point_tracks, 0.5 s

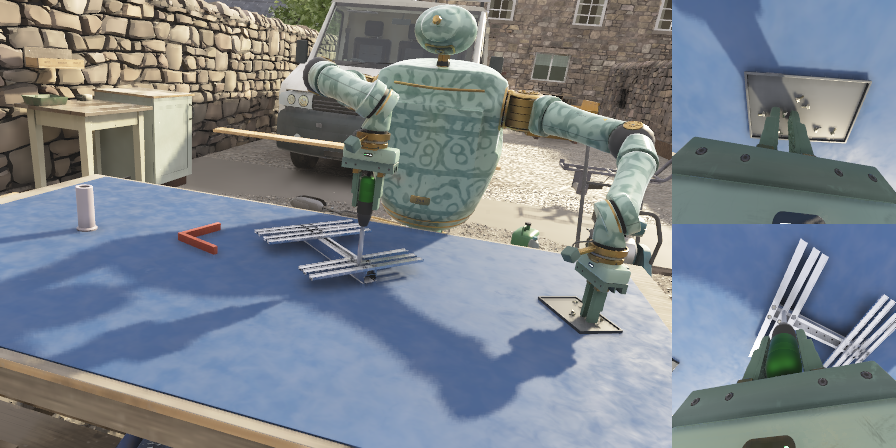R 64 -47 1063, -9 95 31, -94 -18 29, 34. L 518 184 1009, -9 95 31, -2 -31 95, 14. Base. Camera 457, 9 -95 -31
0: (371.1, 145.8, 1.026)
1: (377.0, 203.5, 1.055)
2: (352.8, 199.1, 1.071)
10: (603.7, 258.7, 0.972)
11: (584.6, 309.1, 1.025)
12: (592.8, 317.1, 0.993)
base: (0.000, 0.000, 0.000)

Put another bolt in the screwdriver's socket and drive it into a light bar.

0: (370.8, 147.7, 1.028)
1: (374.6, 204.8, 1.058)
2: (354.8, 201.3, 1.071)
10: (606.8, 259.0, 0.972)
11: (587.5, 309.5, 1.025)
12: (595.9, 317.4, 0.993)
